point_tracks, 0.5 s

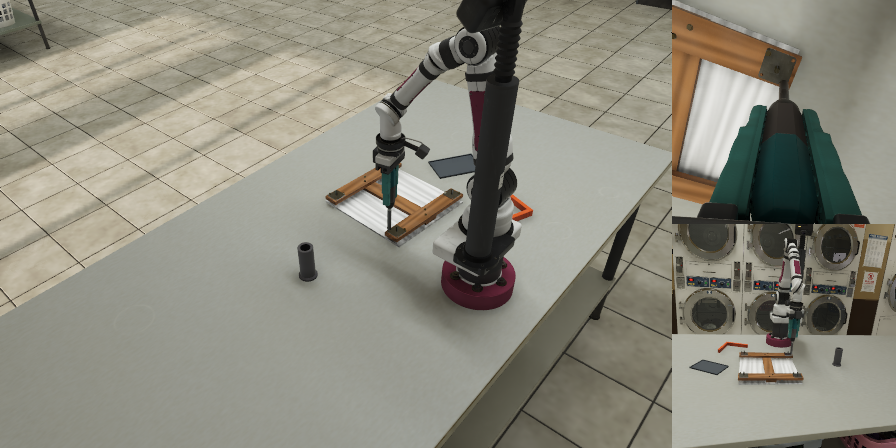R 136 -69 1410, 5 78 62, -53 55 -65, 27. Camera 975, -5 -78 -62
0: (389.4, 155.2, 1.335)
1: (393.2, 191.1, 1.425)
2: (384.6, 200.7, 1.395)

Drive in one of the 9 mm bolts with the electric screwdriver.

0: (389.8, 157.7, 1.339)
1: (391.1, 196.1, 1.420)
2: (387.4, 200.2, 1.407)
